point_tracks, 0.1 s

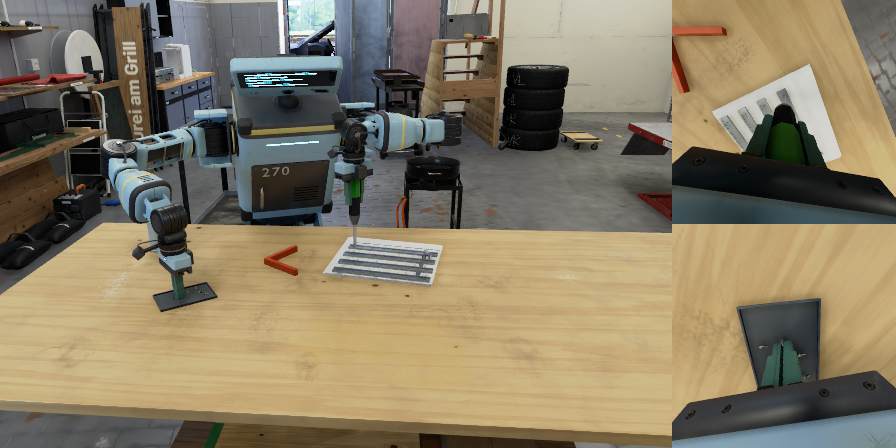R -413 183 1430, 2 94 35, -60 -27 75, 2. L 56 -74 1660, 2 93 35, 82 -22 53, 33. Base. Camera 681, -2 -94 -35
0: (172.5, 250.8, 1.388)
1: (179.7, 294.1, 1.422)
2: (176.6, 291.1, 1.438)
10: (352.8, 160.5, 1.617)
11: (360.1, 197.1, 1.674)
12: (346.3, 200.5, 1.645)
base: (0.000, 0.000, 0.000)

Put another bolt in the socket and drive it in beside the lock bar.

0: (172.3, 249.5, 1.386)
1: (179.4, 292.8, 1.420)
2: (176.6, 290.1, 1.435)
10: (352.8, 160.8, 1.617)
11: (355.8, 198.5, 1.665)
12: (350.6, 199.8, 1.654)
